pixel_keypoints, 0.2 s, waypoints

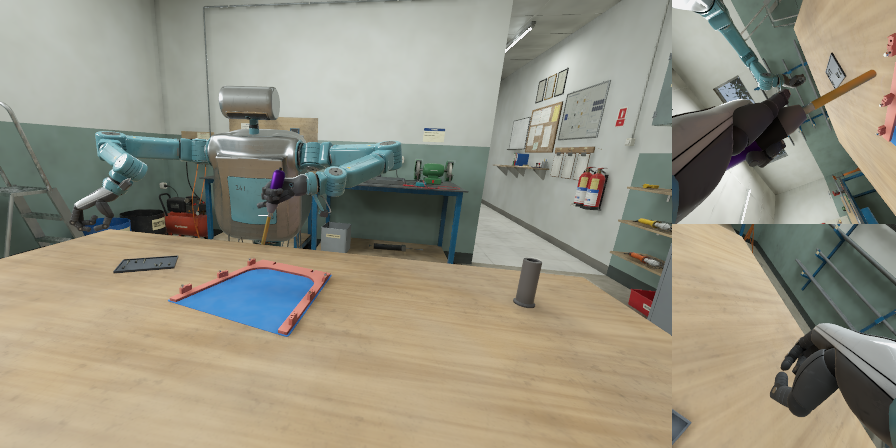R -726 25 911, -3 99 16, -92 4 -39, 0, tips 18 37 106, 19 57 108, 7 44 74. L -200 -65 801, -55 41 -73, 83 32 -46, 0, tips 65 -96 79, 21 -29 75, 5 -27 62. Base. Camera 353, 4 -97 -24

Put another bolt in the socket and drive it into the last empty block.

R255451500262511500254511500t500501500i500500501m500500500 L455441500428465498421460502t500500501i500499493m500495496 B500488500
